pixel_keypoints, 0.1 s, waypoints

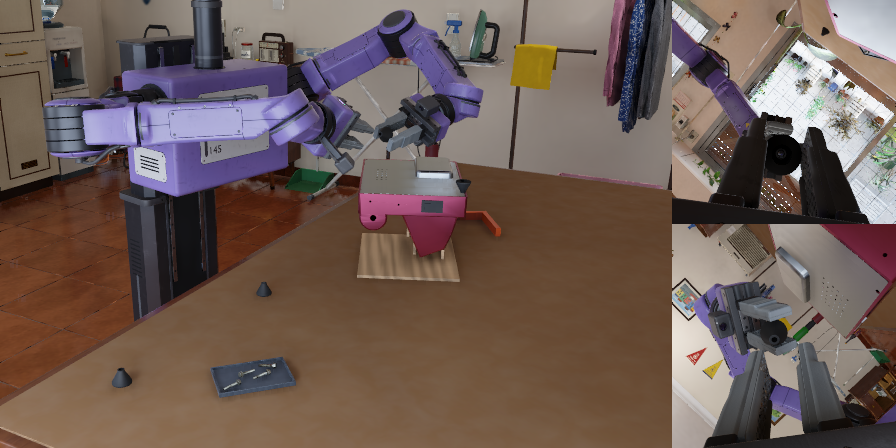R 42 -159 1326, 56 3 83, -55 76 34, 23. L 96 -164 1403, -76 41 -50, 63 67 -40, 28. Base. Camera 587, 1 -94 -33

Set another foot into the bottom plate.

R473355501520358502500402502 L600328508564382518548361515 B500500500
